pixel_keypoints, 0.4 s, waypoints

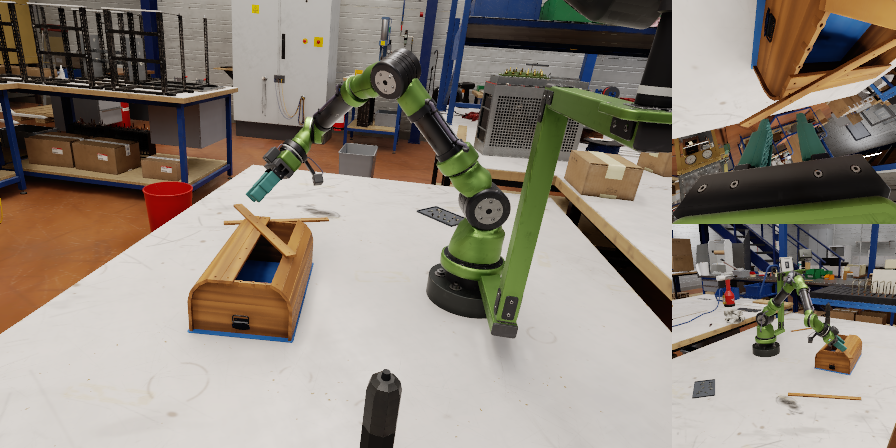R -190 -69 1042, -63 74 -23, 41 6 -91, 36. Camera 493, 7 -93 -37

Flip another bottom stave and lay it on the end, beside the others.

R445387454413450465427459478
